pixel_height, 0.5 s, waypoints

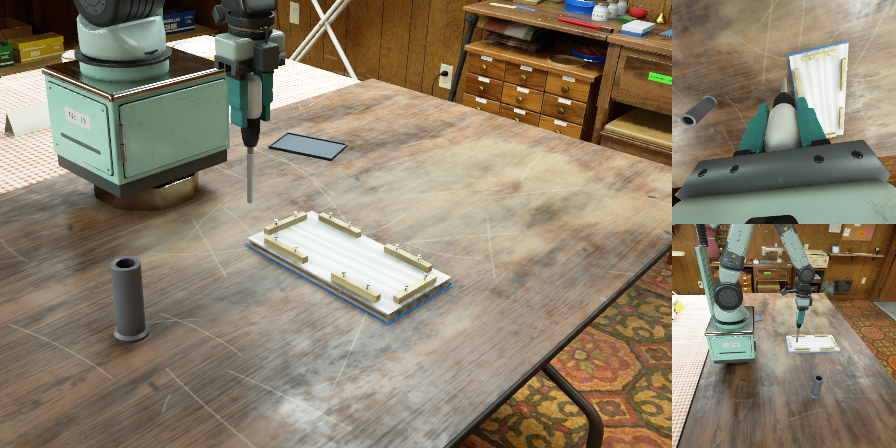R -109 410 1139, 0 100 0, 70 0 71, 35. Camera 655, 2 46 89, 100 -5 0

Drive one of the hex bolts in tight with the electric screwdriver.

R279127202500480500490
